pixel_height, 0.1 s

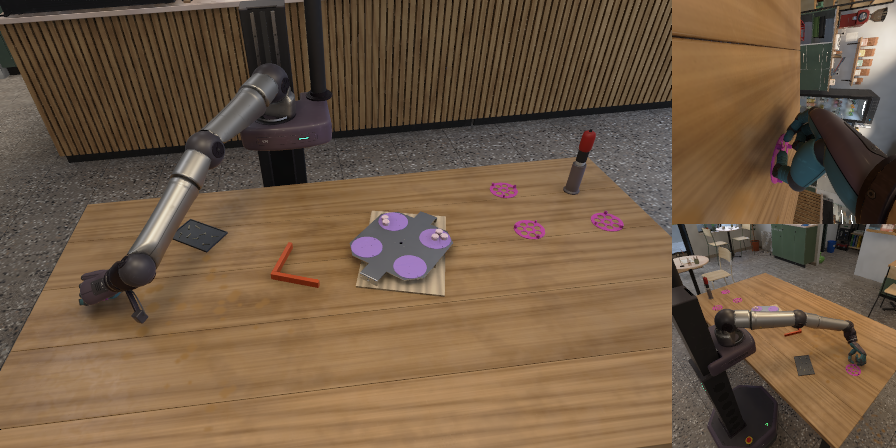R -636 868 826, -29 71 64, -91 0 -41, 7, tips 18 31 106, 18 63 108, 6 43 74, -10 40 66, -21 39 60. Base. Camera 877, -3 62 78, 100 4 0

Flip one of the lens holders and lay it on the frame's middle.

R105295004500500500501t500499500i500500500m500500500r500500500l500500500 B500500500
